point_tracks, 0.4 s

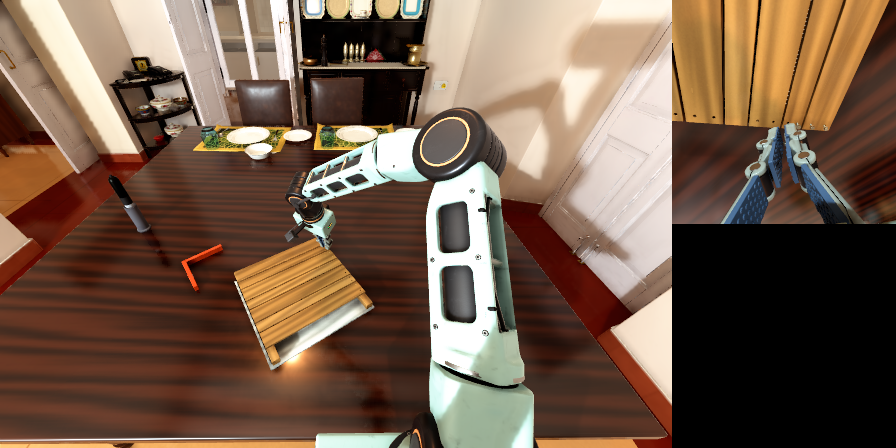R -34 61 844, 15 49 86, -85 -38 36, 6. Base. Camera 689, 0 -75 -66
0: (316.6, 223.7, 0.741)
1: (327.8, 243.5, 0.840)
2: (321.0, 240.2, 0.849)
base: (0.000, 0.000, 0.000)

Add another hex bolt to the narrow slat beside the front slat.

0: (313.2, 226.8, 0.755)
1: (325.3, 245.6, 0.853)
2: (318.7, 242.7, 0.863)
